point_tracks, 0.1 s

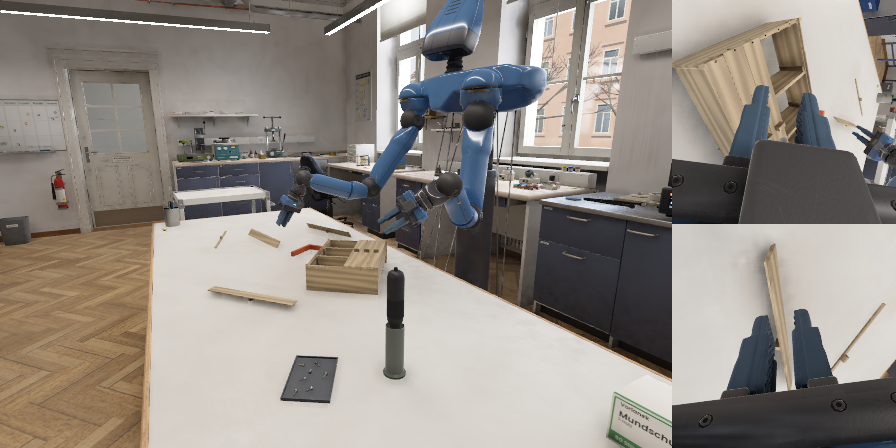R -243 -4 1759, -47 85 23, -71 -20 -67, 19. L 150 5 1206, -81 53 25, -45 -83 32, 26. Base. Camera 501, -2 -97 -23
0: (292.4, 198.7, 1.731)
1: (284.1, 222.9, 1.772)
2: (277.1, 221.2, 1.746)
10: (418.0, 203.1, 1.175)
11: (380.5, 218.3, 1.213)
12: (387.8, 230.8, 1.198)
base: (0.000, 0.000, 0.000)

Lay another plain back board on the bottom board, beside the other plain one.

0: (287.4, 199.9, 1.764)
1: (278.7, 223.5, 1.804)
2: (271.6, 221.3, 1.780)
base: (0.000, 0.000, 0.001)
